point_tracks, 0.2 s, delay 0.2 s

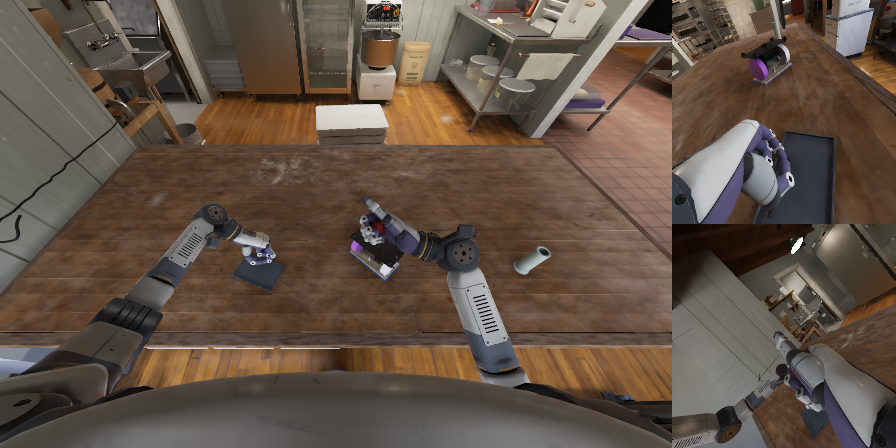R 38 26 477, -94 28 -18, -33 -84 43, 0, tips 67 95 80, 22 39 73, 5 32 59, -11 30 56, -28 39 69. L -245 134 757, 8 85 52, -97 19 -16, 0, tips 19 -41 105, 19 -53 107, 6 -45 63, -10 -43 56, -22 -42 51. Base. Head 0 52. Camera 698, 0 -61 -79
0: (403.2, 219.6, 0.498)
1: (354.8, 239.1, 0.472)
2: (351.4, 231.0, 0.481)
3: (0.067, 0.095, 0.080)
4: (0.022, 0.039, 0.073)
5: (0.005, 0.032, 0.059)
6: (-0.011, 0.030, 0.056)
7: (-0.028, 0.039, 0.069)
10: (252.8, 233.5, 0.694)
11: (259.4, 263.4, 0.755)
12: (265.4, 262.1, 0.759)
13: (0.019, -0.041, 0.105)
14: (0.019, -0.053, 0.107)
15: (0.006, -0.045, 0.063)
16: (-0.010, -0.043, 0.056)
17: (-0.022, -0.042, 0.051)
base: (0.000, 0.000, 0.000)
head: (-0.001, 0.909)

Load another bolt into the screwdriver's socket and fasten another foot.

0: (366.7, 232.8, 0.486)
1: (326.2, 271.8, 0.469)
2: (320.4, 264.4, 0.475)
3: (0.065, 0.096, 0.080)
4: (0.021, 0.040, 0.071)
5: (0.005, 0.035, 0.057)
6: (-0.012, 0.031, 0.054)
7: (-0.028, 0.039, 0.067)
10: (283.0, 238.1, 0.685)
11: (286.1, 267.8, 0.747)
12: (292.2, 266.9, 0.749)
13: (0.020, -0.055, 0.096)
14: (0.022, -0.039, 0.097)
17: (-0.022, -0.042, 0.050)
head: (-0.002, 0.908)
